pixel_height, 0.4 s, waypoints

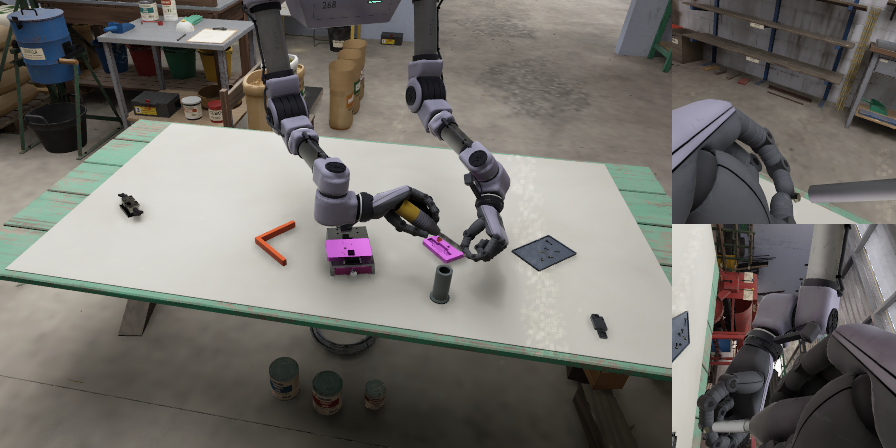R 213 625 882, 82 42 -40, 56 -40 72, 26, tips 15 25 124, 22 66 126, 5 66 124, -12 59 122, -31 61 109. L 309 704 862, -63 67 -40, -48 7 87, 0, tips 15 -41 108, 21 -51 109, 5 -45 64, -12 -42 57, -28 -40 52. Base. Camera 827, 1 58 82, 100 -1 0

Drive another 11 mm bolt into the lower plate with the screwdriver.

R427224203500500500485t505539484i498474489m499487495r500500500l499501500 L466258123500500500500t501498499i500503498m500500500r500501501l500501500 B494486561
